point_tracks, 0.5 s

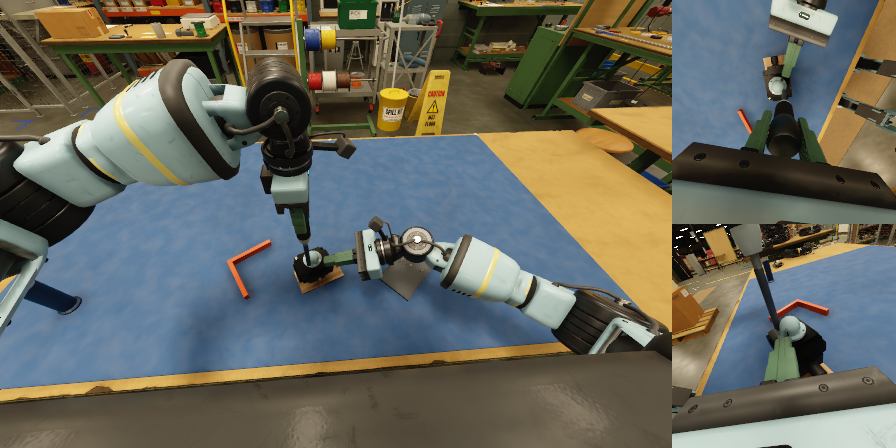R -17 91 552, -95 21 21, -2 -76 64, 0. L -66 -10 419, 0 64 77, 8 76 -64, 35. Base. Head -4 50. Camera 1341, 0 -64 -77
0: (376.7, 251.2, 0.527)
1: (328.3, 263.6, 0.546)
2: (328.3, 256.5, 0.559)
10: (289.5, 163.4, 0.327)
11: (299.3, 229.1, 0.402)
12: (300.0, 207.2, 0.437)
base: (0.000, 0.000, 0.000)
head: (-0.071, 0.872)

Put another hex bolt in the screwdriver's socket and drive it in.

0: (400.7, 233.9, 0.506)
1: (356.2, 258.0, 0.547)
2: (353.6, 245.1, 0.564)
10: (286.0, 140.3, 0.299)
11: (297.5, 208.0, 0.385)
12: (297.9, 199.9, 0.398)
